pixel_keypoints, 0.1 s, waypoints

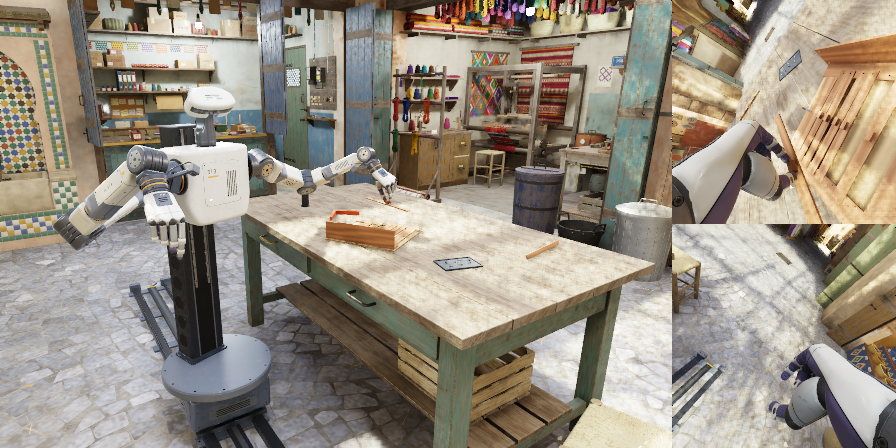R -372 61 1069, 1 96 28, 58 22 -79, 21, tips 15 22 125, 15 72 125, 7 43 75, -10 40 66, -21 39 59. L 228 -107 2034, 21 88 42, -61 -21 76, 6, tips 15 -31 124, 16 -59 126, 7 -45 64, -10 -42 57, -22 -42 52. Base. Camera 609, -1 -96 -28

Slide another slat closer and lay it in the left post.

R335463500338535498343541503t500500500i500500500m500500500r500500500l500500500 L542426495546464489548465493t500494499i501508497m500500500r500500500l501501499 B500500500
